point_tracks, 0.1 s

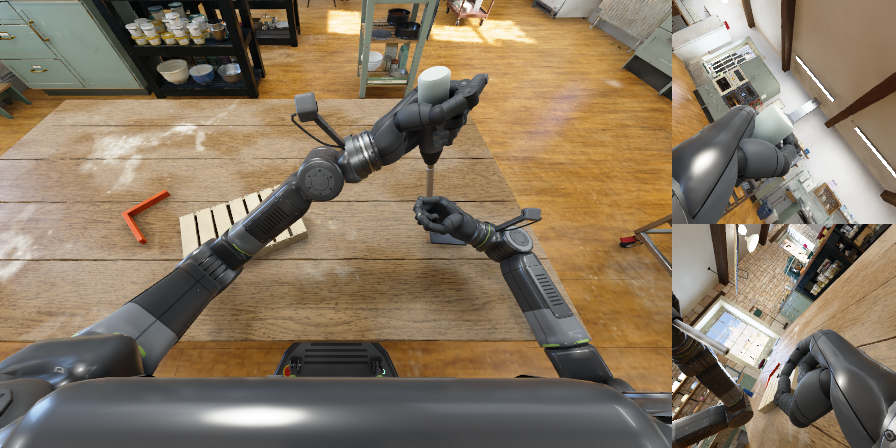R 175 -14 493, -94 17 -28, -29 -82 48, 0, tips 18 41 106, 19 54 107, 6 45 63, -10 43 56, -22 42 51. L 173 -132 252, 80 23 -56, -43 87 -26, 0, tips 35 -63 103, 20 -36 71, 5 -34 71, -9 -30 66, -22 -28 65. Base. Head 0 53. Camera 1322, 0 -53 -85
0: (457.8, 208.2, 0.527)
1: (416.8, 220.3, 0.488)
2: (412.5, 212.9, 0.498)
3: (0.018, 0.041, 0.106)
4: (0.019, 0.054, 0.107)
5: (0.006, 0.045, 0.063)
6: (-0.010, 0.043, 0.056)
7: (-0.022, 0.042, 0.051)
10: (389.4, 111.7, 0.319)
11: (486.6, 112.8, 0.250)
12: (491.0, 99.8, 0.255)
13: (0.035, -0.063, 0.103)
14: (0.020, -0.036, 0.071)
15: (0.005, -0.034, 0.071)
16: (-0.009, -0.030, 0.066)
17: (-0.022, -0.028, 0.065)
base: (0.000, 0.000, 0.000)
head: (0.001, 0.931)

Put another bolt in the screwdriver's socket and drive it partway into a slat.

0: (457.8, 211.4, 0.519)
1: (416.9, 220.5, 0.476)
2: (412.7, 213.0, 0.486)
3: (0.019, 0.046, 0.103)
4: (0.019, 0.049, 0.104)
10: (389.4, 111.1, 0.318)
11: (487.0, 112.5, 0.249)
12: (491.4, 99.5, 0.255)
13: (0.034, -0.065, 0.102)
14: (0.022, -0.045, 0.055)
15: (0.005, -0.045, 0.056)
16: (-0.011, -0.044, 0.054)
17: (-0.023, -0.040, 0.046)
